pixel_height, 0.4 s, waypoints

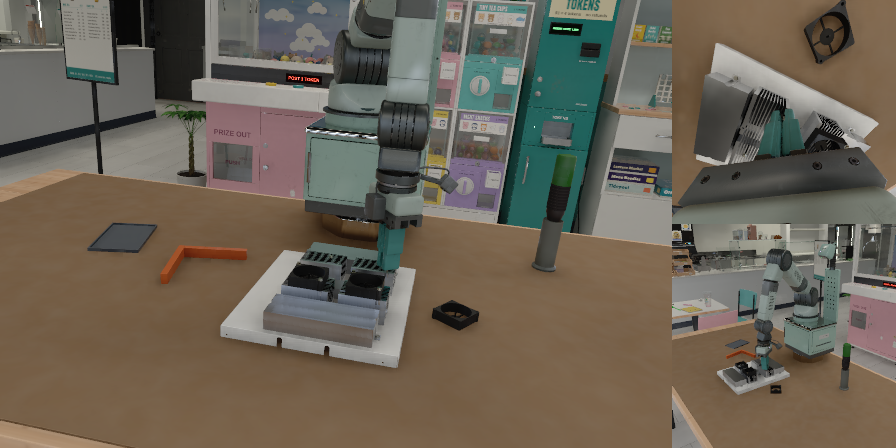R 111 347 828, 0 100 0, 41 0 -91, 6. Camera 428, 2 33 94, 100 -7 0

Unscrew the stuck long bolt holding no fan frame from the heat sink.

R388259081499498499494
